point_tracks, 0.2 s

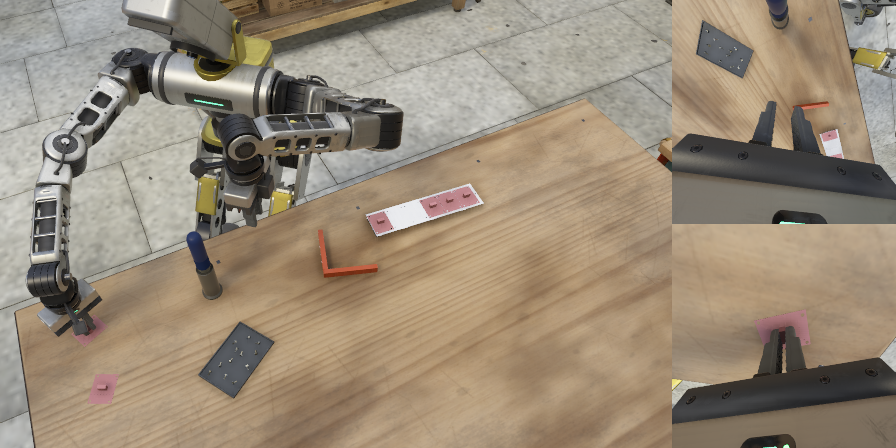R -558 232 1199, -1 60 80, -62 63 -47, 7. L -161 -18 1050, -1 60 80, 25 -77 58, 22. Base. Camera 1876, 0 -60 -80
0: (65.0, 300.7, 1.103)
1: (91.1, 322.1, 1.205)
2: (81.2, 330.6, 1.193)
10: (245.3, 172.5, 0.954)
11: (256.6, 205.8, 1.062)
12: (249.5, 222.0, 1.037)
base: (0.000, 0.000, 0.000)

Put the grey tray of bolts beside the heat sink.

0: (64.9, 300.5, 1.103)
1: (89.8, 323.1, 1.204)
2: (82.4, 329.5, 1.194)
10: (245.3, 172.9, 0.954)
11: (256.6, 206.2, 1.062)
12: (249.5, 222.4, 1.038)
